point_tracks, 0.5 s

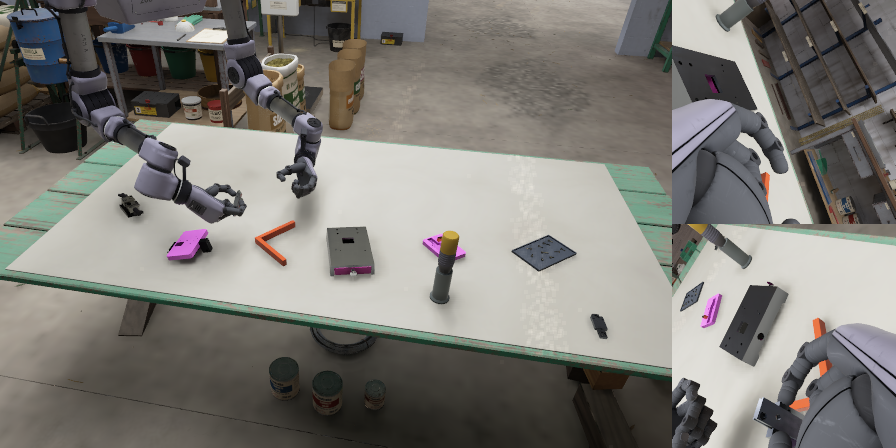R -256 -67 1293, 62 -20 76, 56 79 -25, 10, tips 16 29 109, 22 64 109, 5 45 63, -12 43 56, -28 40 51. L -136 -106 1348, -65 43 -63, -73 -59 36, 21, tips 15 -21 108, 23 -72 110, 5 -43 74, -11 -40 66, -27 -37 59. Base. Camera 827, 1 -82 -58
0: (201.2, 205.4, 1.201)
1: (235.6, 193.3, 1.296)
2: (241.5, 202.2, 1.289)
3: (0.016, 0.029, 0.109)
4: (0.022, 0.064, 0.109)
5: (0.005, 0.045, 0.063)
6: (-0.012, 0.043, 0.056)
7: (-0.028, 0.040, 0.051)
10: (315.2, 169.4, 1.423)
11: (280.8, 180.7, 1.355)
12: (291.1, 189.1, 1.340)
13: (0.015, -0.021, 0.108)
14: (0.023, -0.072, 0.110)
15: (0.005, -0.043, 0.074)
16: (-0.011, -0.040, 0.066)
17: (-0.027, -0.037, 0.059)
base: (0.000, 0.000, 0.000)

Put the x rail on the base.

0: (235.2, 206.0, 1.228)
1: (267.7, 186.2, 1.308)
2: (272.7, 190.4, 1.301)
3: (0.017, 0.038, 0.105)
4: (0.022, 0.057, 0.105)
6: (-0.012, 0.043, 0.057)
7: (-0.027, 0.040, 0.051)
10: (315.3, 169.4, 1.423)
11: (280.8, 180.7, 1.355)
12: (291.2, 189.1, 1.340)
